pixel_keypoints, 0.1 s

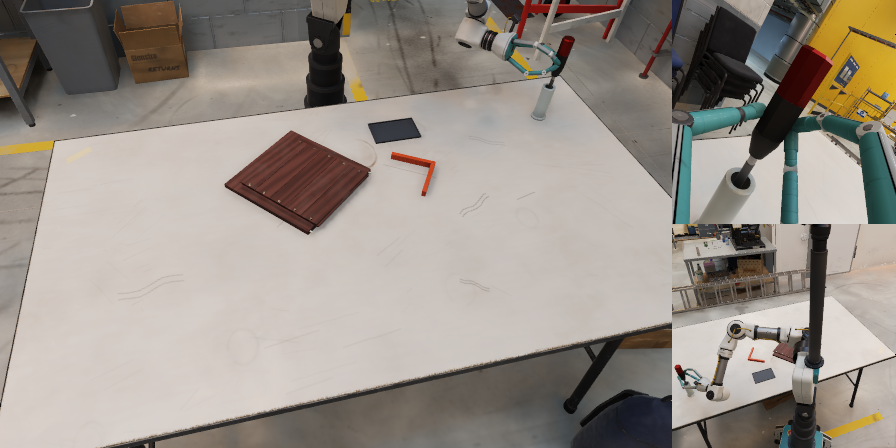R 662 -480 1514, 81 44 -39, -59 60 -55, 21, tips 0 -27 199, 3 12 195, -4 11 195. Base. Camera 1783, 1 -66 -76

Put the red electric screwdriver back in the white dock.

R680250511719265508715271514t500534488i481479488m521479488 B500500500
